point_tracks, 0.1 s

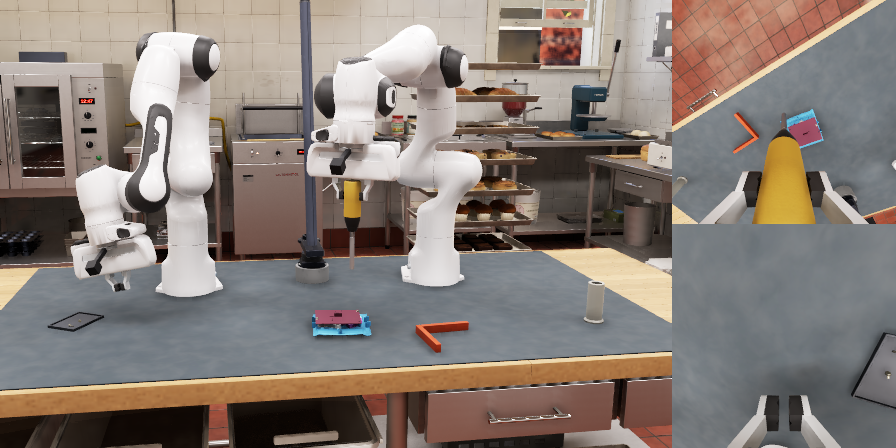R -512 147 1755, 21 97 12, -96 18 23, 8. L 35 -64 1575, -2 99 16, -93 -8 35, 37. Camera 612, 0 -98 -20
0: (107.2, 235.8, 1.741)
1: (125.0, 283.6, 1.752)
2: (114.6, 285.5, 1.759)
10: (352.9, 136.7, 1.556)
11: (339.0, 192.3, 1.585)
12: (363.9, 194.0, 1.565)

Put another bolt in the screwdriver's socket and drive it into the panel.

0: (96.8, 238.4, 1.749)
1: (112.1, 286.5, 1.766)
2: (100.5, 288.0, 1.769)
10: (352.8, 136.2, 1.555)
11: (341.1, 192.0, 1.583)
12: (361.7, 193.4, 1.567)
